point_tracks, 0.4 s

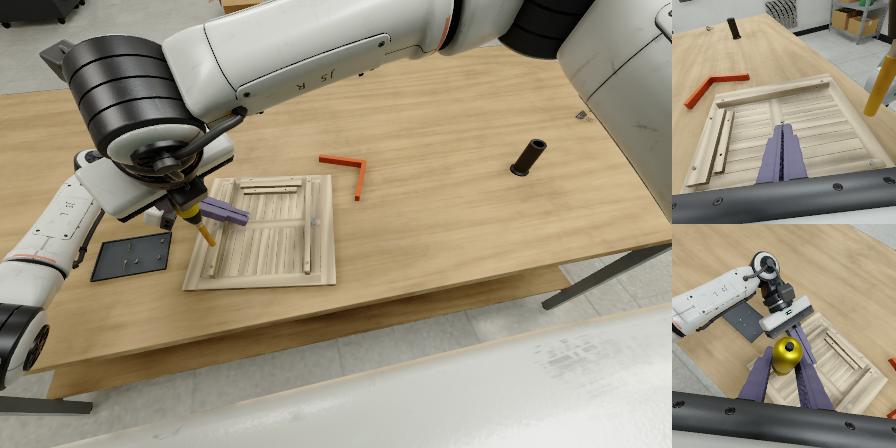R -231 -41 409, -42 13 90, 70 -58 41, 32. L -204 -13 605, 85 31 43, -1 82 -57, 2. Base. Head -12 55. Camera 540, 0 -57 -82
0: (168.0, 170.9, 0.301)
1: (161.1, 205.3, 0.398)
2: (194.3, 186.1, 0.420)
10: (181.6, 197.7, 0.553)
11: (240.3, 221.1, 0.599)
12: (242.3, 213.1, 0.611)
base: (0.000, 0.000, 0.000)
head: (-0.210, 0.959)

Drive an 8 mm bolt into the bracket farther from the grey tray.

0: (198.2, 155.9, 0.304)
1: (213.7, 177.4, 0.420)
2: (227.1, 174.0, 0.424)
10: (185.3, 226.8, 0.522)
11: (251.9, 231.9, 0.557)
12: (251.7, 223.6, 0.568)
